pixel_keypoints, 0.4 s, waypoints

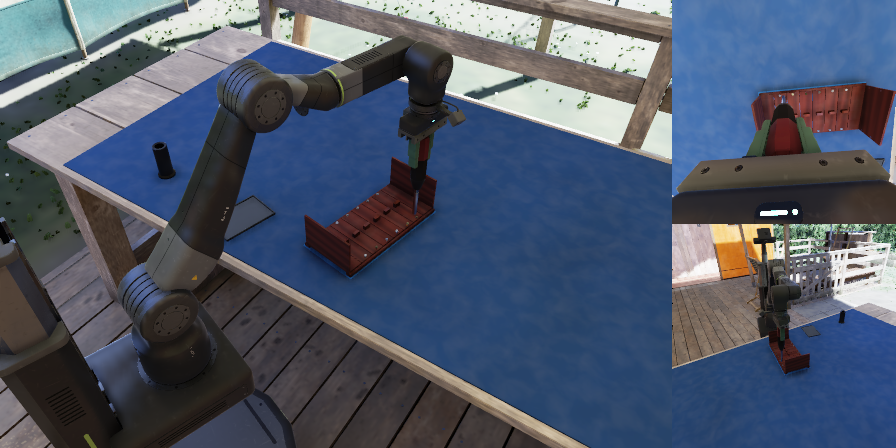R 188 -149 1262, 1 73 68, -71 49 -51, 34. Base. Camera 958, -2 -73 -68

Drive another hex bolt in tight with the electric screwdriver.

R580342490577407484572414498 B500500500
